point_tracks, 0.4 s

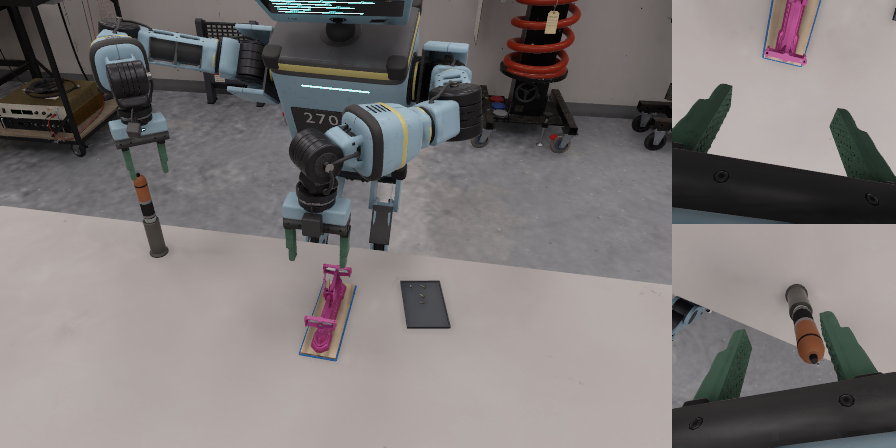R -422 -121 1159, 0 83 56, -88 27 -40, 60. L -33 60 945, -1 81 58, 98 13 -17, 84. Base. Camera 861, 0 -80 -60
0: (136.2, 119.2, 1.092)
1: (165.6, 165.3, 1.175)
2: (129.6, 173.4, 1.144)
10: (315.9, 200.8, 0.875)
11: (344.7, 259.5, 0.936)
12: (289.5, 251.5, 0.954)
base: (0.000, 0.000, 0.000)

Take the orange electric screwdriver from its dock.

0: (121.4, 109.6, 1.101)
1: (152.1, 154.2, 1.189)
2: (116.8, 163.6, 1.155)
10: (316.0, 201.0, 0.875)
11: (344.7, 259.6, 0.936)
12: (289.6, 251.7, 0.954)
